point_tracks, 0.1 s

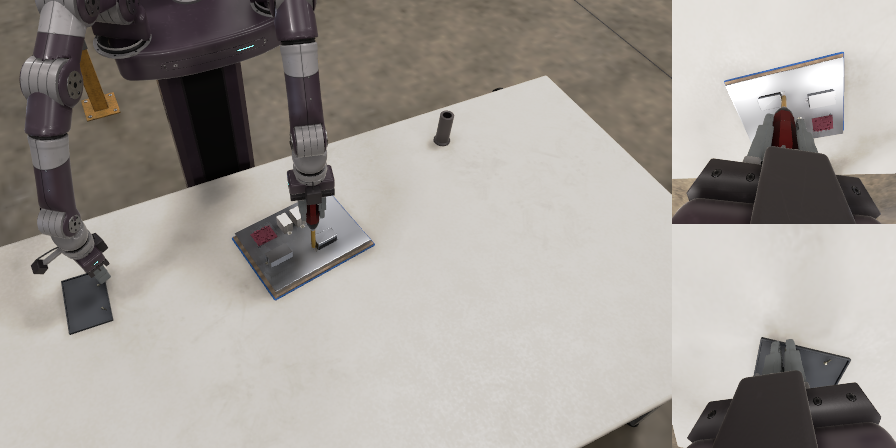R -546 118 1361, 4 56 83, 74 54 -40, 8. L -54 -28 1320, 0 62 79, -98 14 -11, 30. Base. Camera 1193, 2 -61 -79
0: (79.2, 246.8, 1.261)
1: (96.6, 270.3, 1.367)
2: (103.5, 277.3, 1.355)
10: (309.5, 174.5, 1.225)
11: (300.1, 212.4, 1.317)
12: (322.3, 209.2, 1.322)
base: (0.000, 0.000, 0.000)

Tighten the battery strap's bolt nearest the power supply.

0: (79.2, 246.8, 1.261)
1: (96.5, 270.1, 1.367)
2: (103.7, 277.4, 1.355)
10: (310.2, 173.7, 1.226)
11: (307.5, 211.0, 1.318)
12: (316.3, 209.8, 1.321)
